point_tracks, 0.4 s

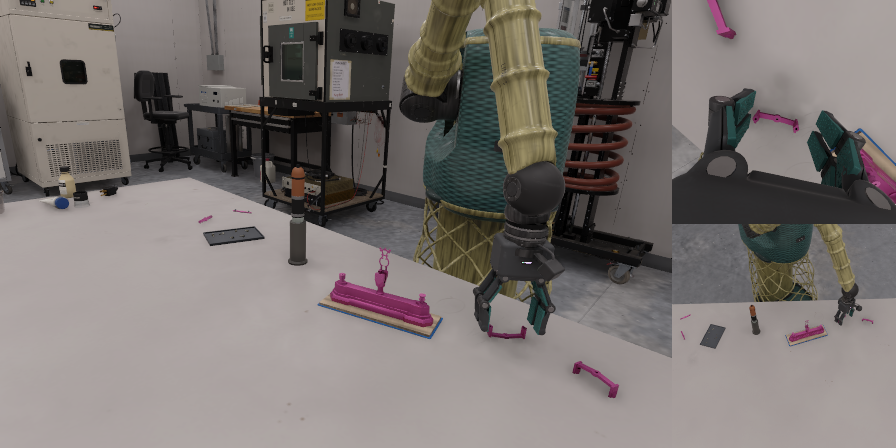R 296 163 748, -3 95 32, -100 -5 4, 79. Camera 429, 3 -95 -32
0: (520.1, 253.2, 0.710)
1: (537.8, 320.0, 0.746)
2: (478.8, 316.4, 0.751)

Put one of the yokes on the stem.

0: (522.3, 258.7, 0.716)
1: (539.8, 324.5, 0.752)
2: (481.4, 321.5, 0.755)
